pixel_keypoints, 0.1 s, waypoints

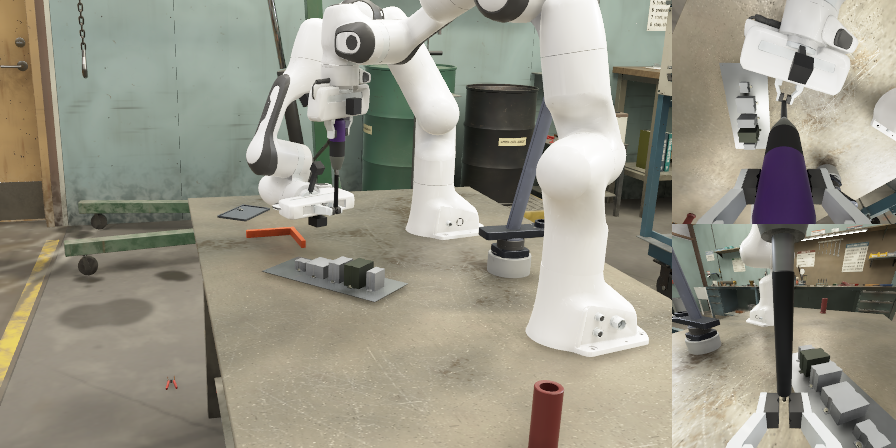R -6 -33 1798, 62 23 -75, -78 16 -60, 8. L 6 -216 1737, -2 96 28, 58 -21 79, 37. Camera 1346, 1 -96 -27

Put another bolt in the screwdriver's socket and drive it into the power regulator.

R467463500502476501491479499 L503284500504360492499362508
